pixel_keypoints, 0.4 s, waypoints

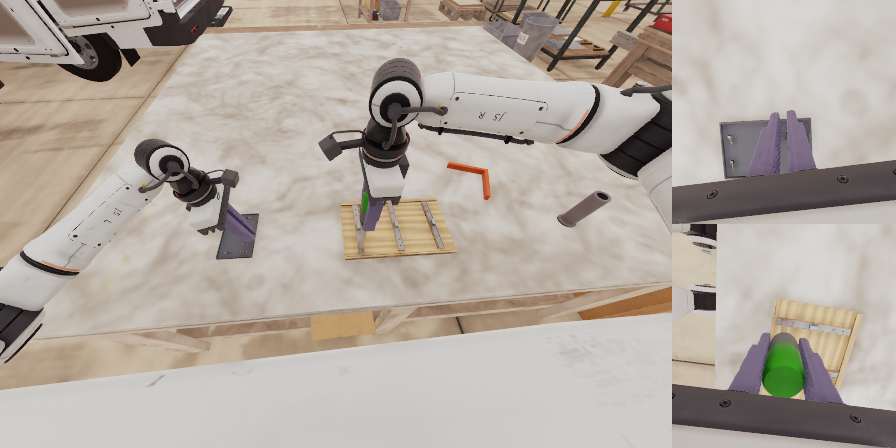R 69 -15 491, -2 56 83, -9 -83 56, 37. L -229 27 588, 24 52 82, 15 82 -56, 10. Base. Camera 555, 0 -57 -82

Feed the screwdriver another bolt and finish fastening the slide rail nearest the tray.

R538432511531504513528479502 L382475500412523496413505504 B500500500
